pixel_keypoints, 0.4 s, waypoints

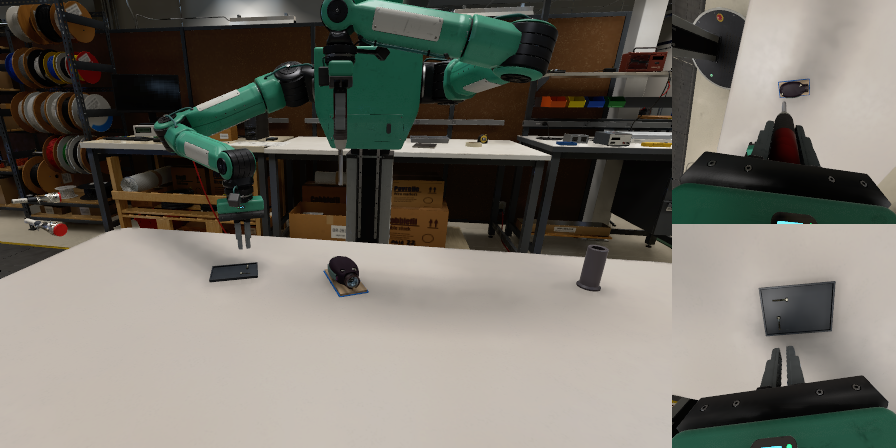R -241 51 932, 0 94 33, -95 10 -29, 8. L 9 -220 779, 0 95 33, 2 33 -94, 30. Base. Camera 1170, 0 -95 -33

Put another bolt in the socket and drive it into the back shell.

R405464501415529502401531500 L503259500503349519503348483 B500500500
